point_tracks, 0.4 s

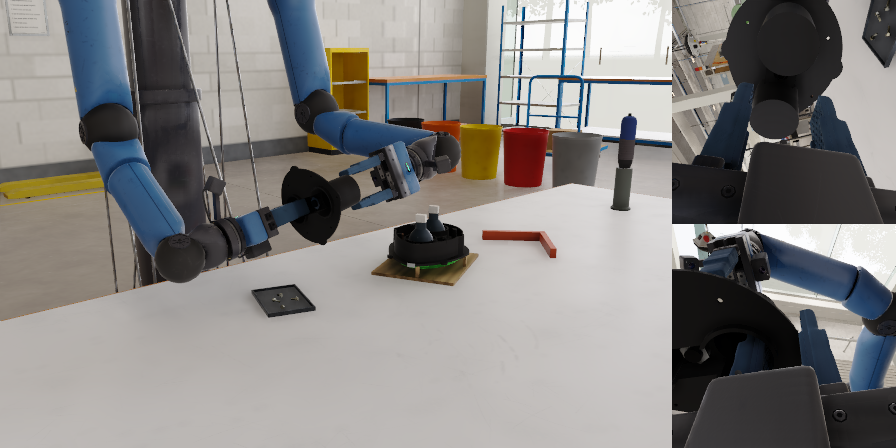R -70 -25 1099, 75 -35 56, -55 14 82, 26. L 32 -61 1092, -76 34 -56, 35 93 8, 48. Base. Camera 389, -1 -97 -25
0: (235.9, 233.3, 1.031)
1: (301.1, 206.1, 1.080)
2: (287.7, 210.5, 1.118)
10: (402.7, 167.2, 1.160)
11: (360.8, 205.9, 1.095)
12: (346.8, 168.5, 1.089)
base: (0.000, 0.000, 0.000)

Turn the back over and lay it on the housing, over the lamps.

0: (235.8, 233.1, 1.031)
1: (297.3, 207.1, 1.090)
2: (291.1, 209.2, 1.108)
10: (397.8, 168.6, 1.153)
11: (355.8, 207.8, 1.087)
12: (341.6, 170.1, 1.082)
